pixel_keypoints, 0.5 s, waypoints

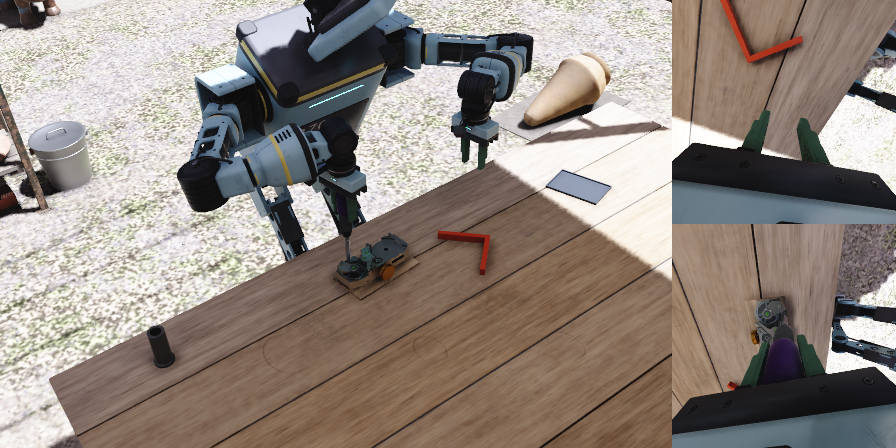R 21 -27 1813, 7 78 62, -70 -40 60, 36. L 346 -159 1947, 8 78 62, -69 -41 60, 39. Base. Camera 1288, -8 -78 -62

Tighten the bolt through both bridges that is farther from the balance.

R518391503528461505515450502 L637343500 B500500500
